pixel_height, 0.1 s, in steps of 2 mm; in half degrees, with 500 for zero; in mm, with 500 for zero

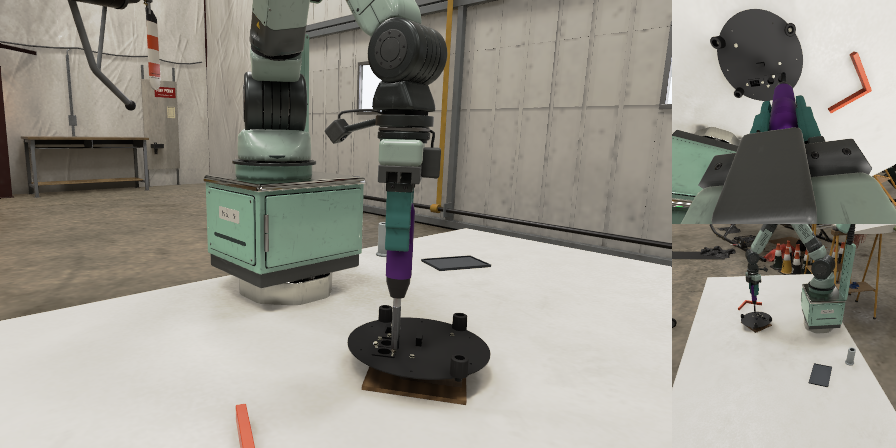R 82 132 606, -1 100 -1, -21 -1 -98, 34. Camera 1091, 0 19 98, 100 -2 0

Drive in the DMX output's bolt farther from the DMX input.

R398238479500500500467
